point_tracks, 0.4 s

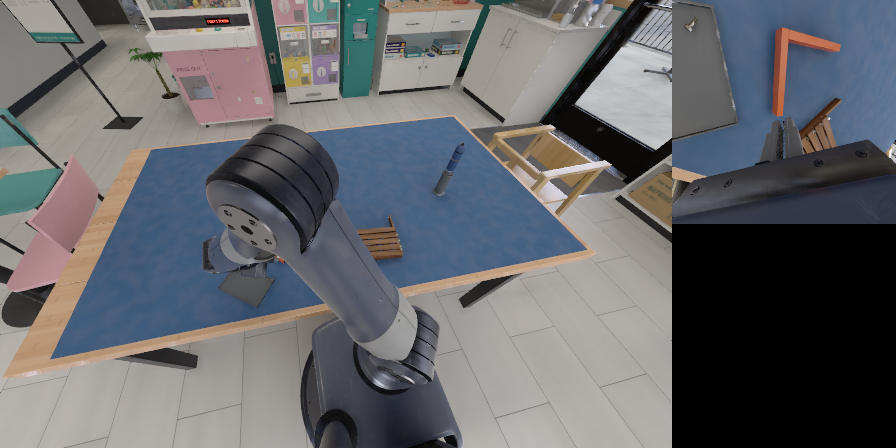R -190 100 690, 24 16 96, 8 -99 14, 6. Base. Camera 687, 0 -60 -80
0: (249.9, 254.7, 0.576)
1: (273.0, 259.8, 0.689)
2: (274.0, 251.3, 0.692)
base: (0.000, 0.000, 0.000)

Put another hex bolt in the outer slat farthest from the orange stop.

0: (262.2, 241.0, 0.599)
1: (291.6, 255.7, 0.689)
2: (291.5, 248.0, 0.700)
